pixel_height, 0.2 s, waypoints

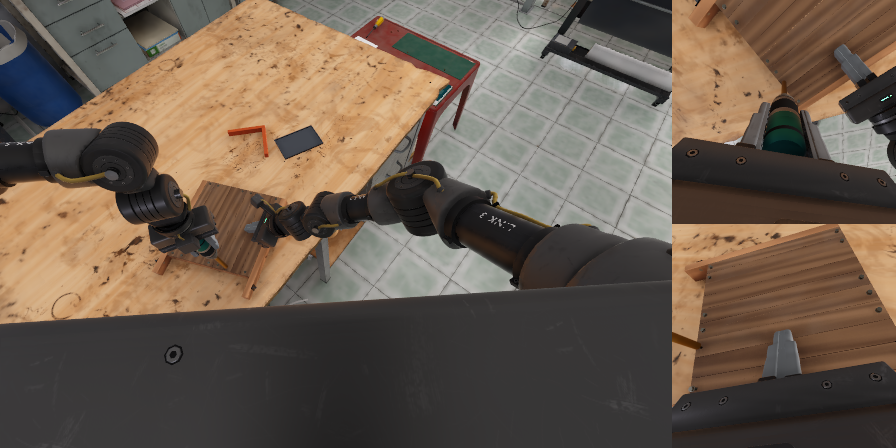R -246 747 350, -75 63 20, 26 0 97, 0. L -299 611 240, 0 100 -1, 92 0 40, 35. Base. Camera 795, 0 90 44, 100 0 0

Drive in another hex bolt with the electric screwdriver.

R250229040499500498500 L203247180501501500485 B500500500
